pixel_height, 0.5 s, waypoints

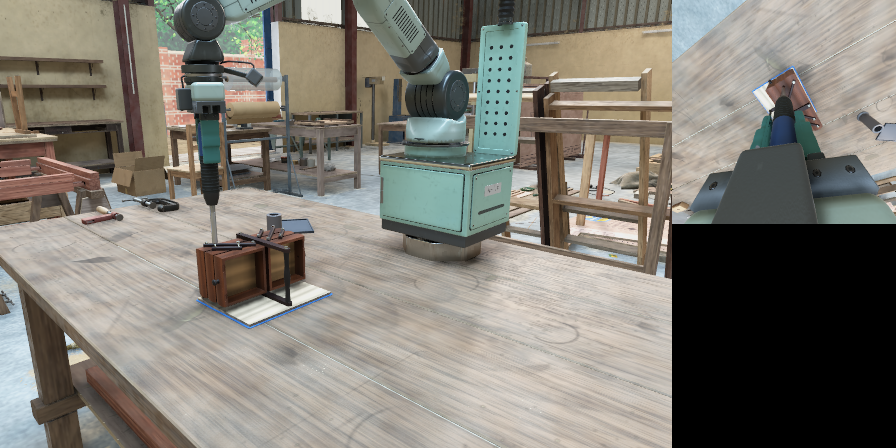R -225 104 870, 0 100 -1, -43 1 90, 31. Camera 389, 0 26 97, 100 1 0

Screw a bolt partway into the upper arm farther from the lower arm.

R208154285500500500469
